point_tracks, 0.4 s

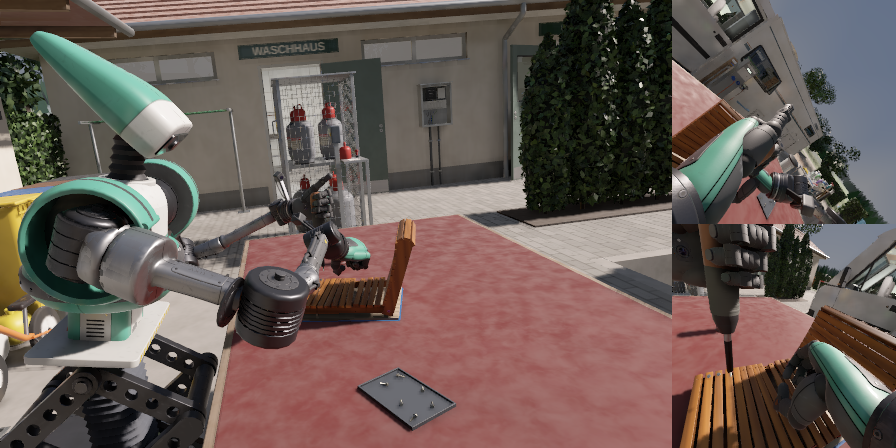R 26 117 1177, -5 73 68, 72 -45 53, 0, tips 18 36 106, 18 59 108, 7 44 74, -10 40 66, -21 39 60. L -50 -62 1156, 6 5 -100, -98 21 -5, 0, tips 67 -95 79, 22 -47 80, 5 -44 79, -11 -37 75, -29 -44 76. Base. Camera 481, -9 -97 -22
0: (348.2, 235.4, 1.095)
1: (342.3, 270.8, 1.171)
2: (347.8, 266.9, 1.182)
3: (0.018, 0.036, 0.106)
4: (0.018, 0.059, 0.108)
5: (0.007, 0.044, 0.074)
6: (-0.010, 0.040, 0.066)
7: (-0.021, 0.039, 0.060)
10: (314.2, 198.6, 1.275)
11: (311.2, 199.3, 1.155)
12: (319.0, 197.6, 1.156)
13: (0.067, -0.095, 0.079)
14: (0.022, -0.047, 0.080)
15: (0.005, -0.044, 0.079)
16: (-0.011, -0.037, 0.075)
17: (-0.029, -0.044, 0.076)
base: (0.000, 0.000, 0.000)

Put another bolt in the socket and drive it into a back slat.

0: (339.5, 231.0, 1.152)
1: (347.3, 265.7, 1.225)
2: (352.1, 260.8, 1.234)
4: (0.018, 0.058, 0.108)
10: (316.8, 202.3, 1.309)
11: (316.5, 206.1, 1.190)
12: (324.1, 204.4, 1.192)
13: (0.065, -0.096, 0.079)
14: (0.022, -0.046, 0.077)
15: (0.006, -0.044, 0.076)
16: (-0.011, -0.037, 0.071)
17: (-0.029, -0.044, 0.075)
